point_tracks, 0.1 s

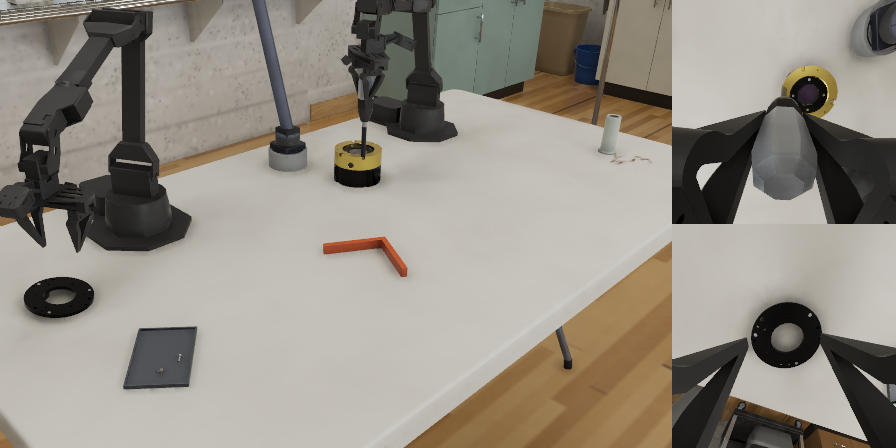R -483 35 1250, -2 89 45, 97 13 -22, 66. L 67 -292 1641, -2 90 44, -36 -42 83, 33. Camera 703, 2 -89 -45
0: (46.9, 179.7, 1.196)
1: (36.6, 239.8, 1.259)
2: (80.2, 246.4, 1.240)
10: (366.6, 42.7, 1.588)
11: (360.0, 92.4, 1.663)
12: (369.0, 98.7, 1.619)

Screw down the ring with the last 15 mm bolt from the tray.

0: (46.8, 179.8, 1.196)
1: (36.6, 239.9, 1.259)
2: (80.2, 246.4, 1.240)
10: (366.9, 42.8, 1.589)
11: (360.5, 92.8, 1.662)
12: (368.8, 98.5, 1.621)
